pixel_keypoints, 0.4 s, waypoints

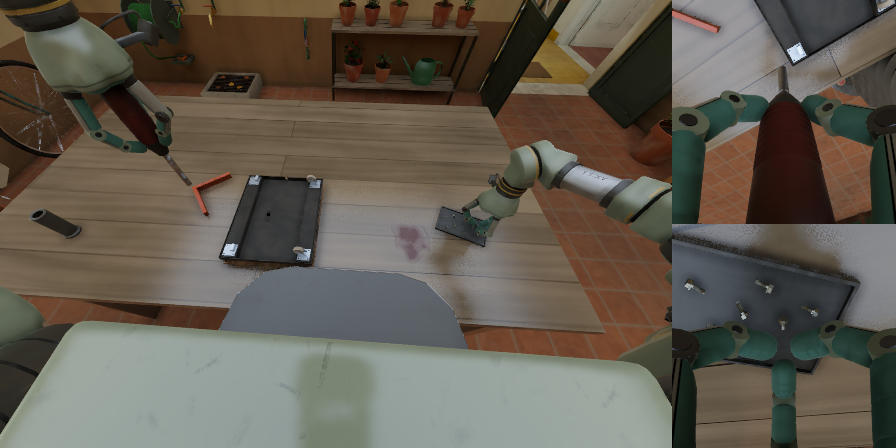R 429 9 683, -3 62 79, 73 55 -40, 12, tips 0 -14 133, 12 7 133, -12 7 132. L -308 -143 372, 3 53 85, 100 5 -7, 26, tips 0 22 145, 18 -10 144, -18 -10 144. Base. Camera 1367, 0 -53 -85

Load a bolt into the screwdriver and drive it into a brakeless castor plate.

R662462501633498504646509498t500500500i500500500m500500500 L236235484318367491300366486t502476487i474521481m521512487 B500500500
